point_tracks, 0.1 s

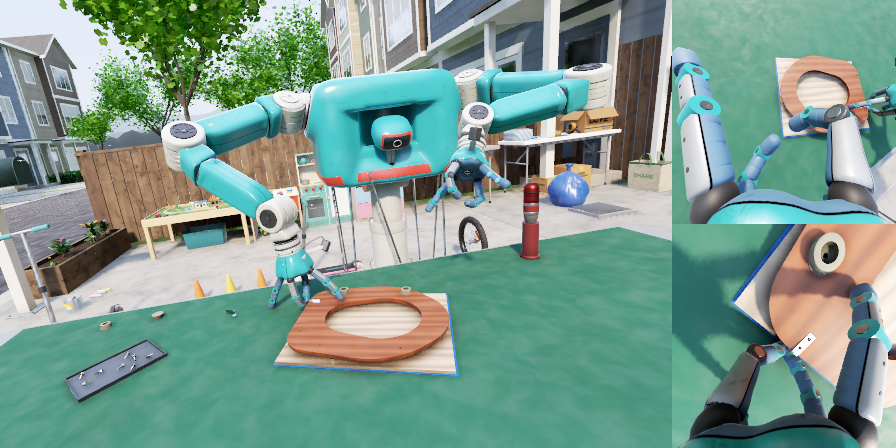R -68 178 800, 26 94 23, -25 30 -92, 0, tips 0 -3 123, 84 0 117, 0 8 123, -86 0 116. L 259 -44 722, -28 87 -40, -80 -44 -40, 18, tips 0 16 111, 95 0 110, 0 -15 111, -96 0 109. Base. Camera 382, -12 -96 -25
0: (289.3, 253.1, 0.773)
1: (306.3, 299.3, 0.810)
2: (303.4, 303.8, 0.791)
3: (0.000, -0.003, 0.123)
4: (0.084, 0.000, 0.117)
5: (0.000, 0.008, 0.123)
6: (-0.086, 0.000, 0.116)
10: (469.0, 154.7, 0.770)
11: (455.5, 197.0, 0.714)
12: (467.6, 205.6, 0.729)
13: (0.000, 0.016, 0.111)
14: (0.095, 0.000, 0.110)
15: (0.000, -0.015, 0.111)
16: (-0.096, 0.000, 0.109)
base: (0.000, 0.000, 0.000)

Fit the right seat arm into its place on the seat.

0: (289.4, 253.7, 0.773)
1: (306.4, 299.6, 0.812)
2: (303.1, 304.7, 0.790)
3: (0.000, -0.006, 0.123)
5: (0.000, 0.010, 0.123)
14: (0.096, 0.000, 0.109)
